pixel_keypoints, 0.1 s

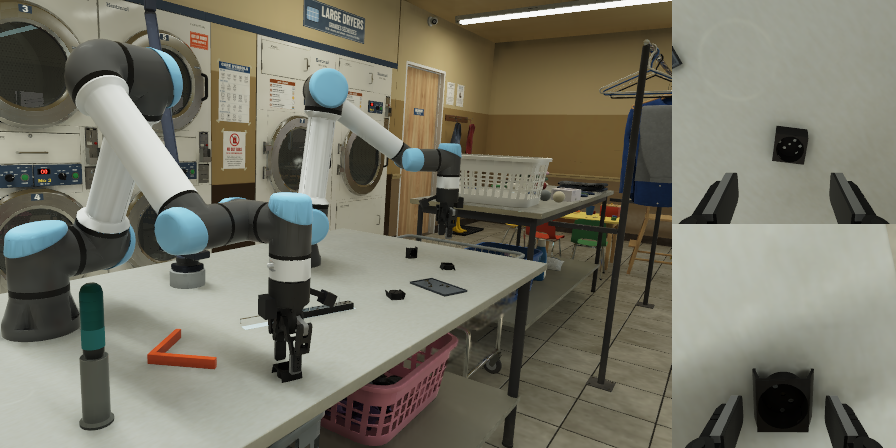R -89 242 919, -4 98 17, 53 16 -83, 56. L 374 25 1716, -2 99 17, -16 -17 97, 62. Camera 1196, 4 -99 -17

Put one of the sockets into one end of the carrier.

R452611503442693501458715506 L609458500
